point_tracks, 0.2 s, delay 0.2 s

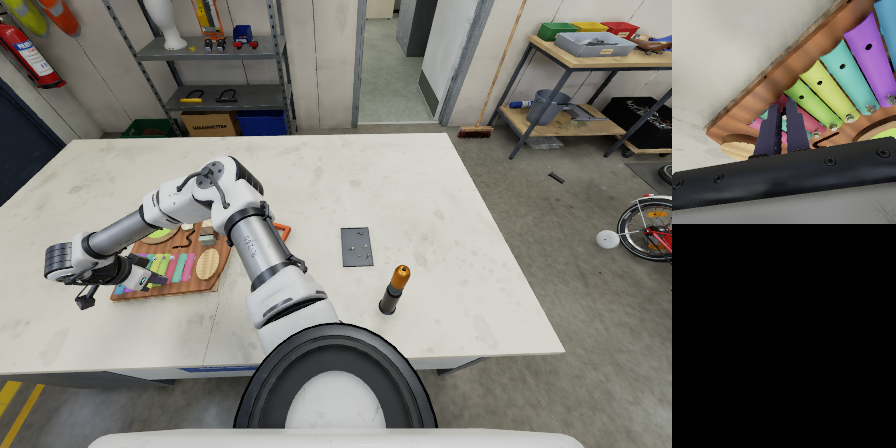R -488 154 688, 12 36 93, -92 -31 24, 8. Base. Head 0 52. Camera 685, 0 -62 -79
0: (118.9, 270.5, 0.577)
1: (162.6, 280.2, 0.685)
2: (155.1, 276.6, 0.692)
base: (0.000, 0.000, 0.000)
head: (-0.001, 0.907)

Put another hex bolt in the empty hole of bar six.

0: (119.9, 270.8, 0.581)
1: (163.2, 280.4, 0.688)
2: (155.8, 276.8, 0.695)
head: (-0.002, 0.907)
